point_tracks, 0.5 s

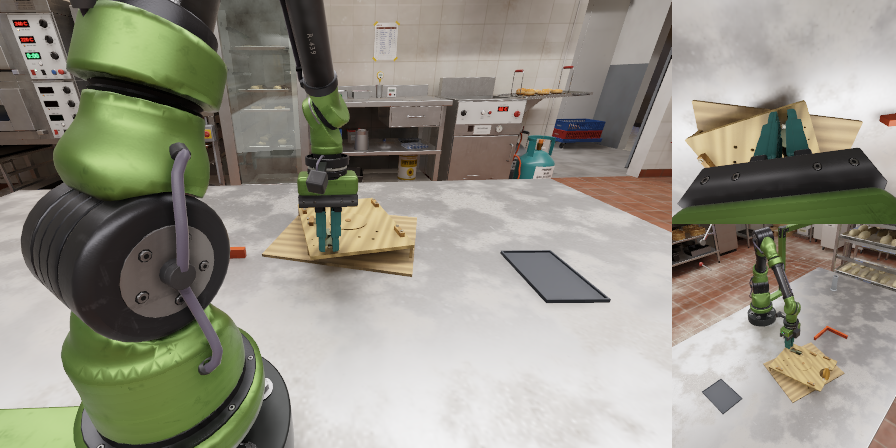R -13 32 548, 1 93 38, -100 3 -5, 12. Camera 314, -1 -90 -43
0: (326.5, 174.3, 0.503)
1: (336.9, 241.1, 0.549)
2: (318.6, 241.7, 0.547)

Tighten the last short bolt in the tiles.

0: (327.2, 174.7, 0.505)
1: (337.6, 241.2, 0.551)
2: (319.3, 242.0, 0.549)
